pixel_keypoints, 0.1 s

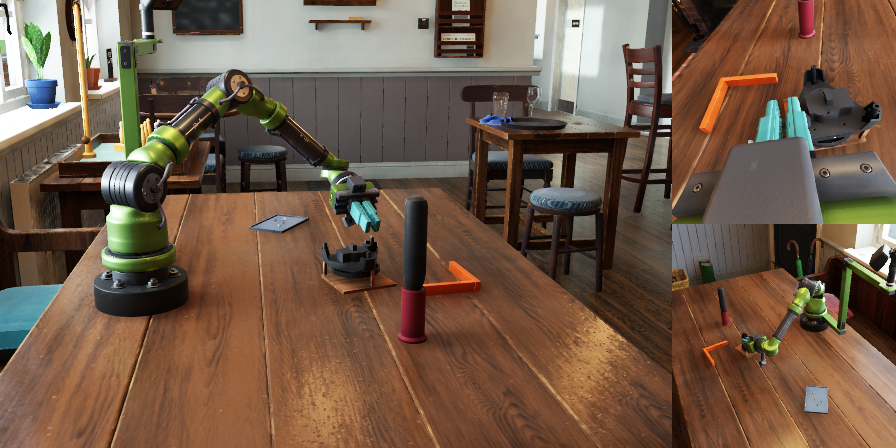R 71 -1 1498, 34 57 -75, -93 9 -36, 10. Camera 489, 0 -97 -26

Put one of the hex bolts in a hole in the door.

R514438493540494500527496500
